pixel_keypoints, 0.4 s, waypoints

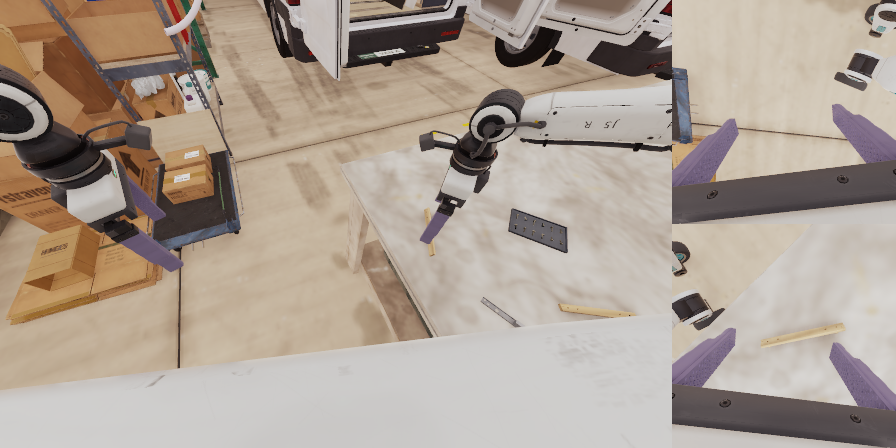R 243 -17 554, -1 57 82, 48 -72 50, 128. L -333 26 434, 0 57 82, 59 67 -46, 128. Base. Camera 555, 0 -57 -82

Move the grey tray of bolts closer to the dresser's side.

R685428517647514516656453513 L278457500
